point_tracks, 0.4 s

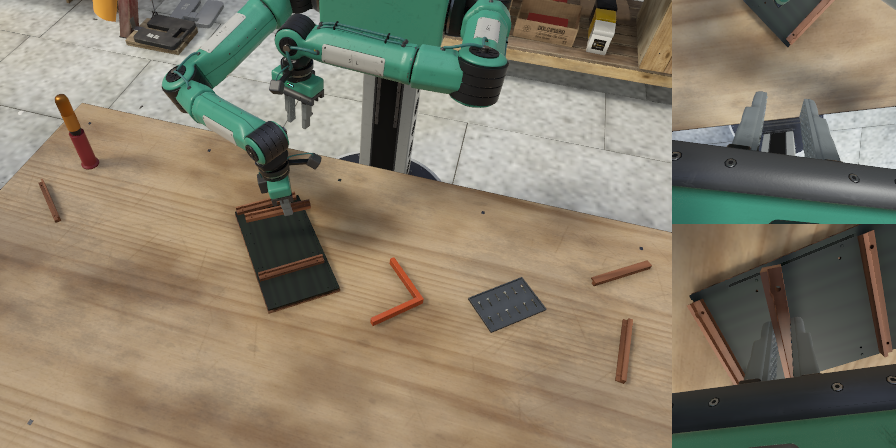R -116 -40 1349, 14 62 77, 17 75 -64, 13. L -86 -241 1311, -2 67 74, -82 -44 37, 31. Base. Camera 1122, 0 -64 -77
0: (275.1, 171.0, 1.257)
1: (285.4, 201.1, 1.360)
2: (287.0, 211.3, 1.339)
10: (296.4, 73.3, 1.222)
11: (288.9, 114.3, 1.321)
12: (306.6, 122.6, 1.302)
base: (0.000, 0.000, 0.000)

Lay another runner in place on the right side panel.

0: (281.4, 180.8, 1.273)
1: (283.4, 212.8, 1.371)
2: (285.8, 218.8, 1.359)
10: (295.2, 74.0, 1.219)
11: (289.4, 113.2, 1.322)
12: (306.5, 122.2, 1.301)
